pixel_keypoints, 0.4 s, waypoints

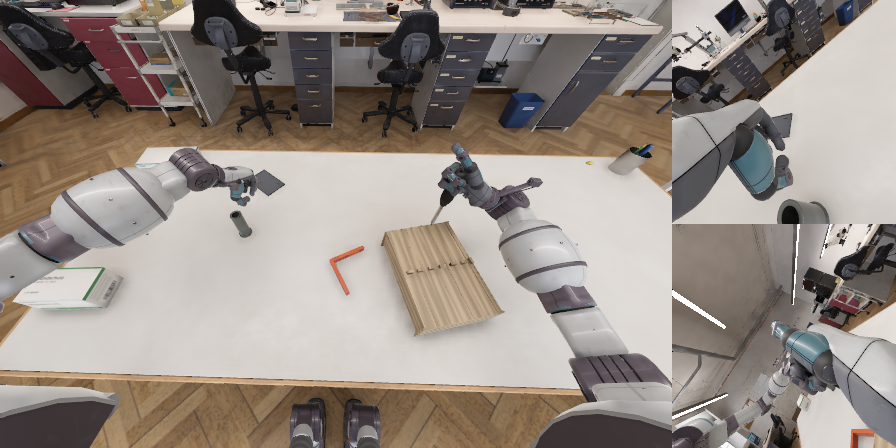R 271 -94 558, -77 30 -56, -54 -76 35, 0, tips 86 116 98, 31 45 90, 7 37 75. L -312 -94 809, 0 59 81, -23 79 -57, 1, tips 24 -43 133, 27 -74 135, 8 -54 93. Base. Camera 714, 0 -59 -81

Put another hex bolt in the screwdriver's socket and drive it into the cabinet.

R628428497610446497604437497t497502501i500501495m501504498 L402422500t500500500i499500500m500500500 B500500500
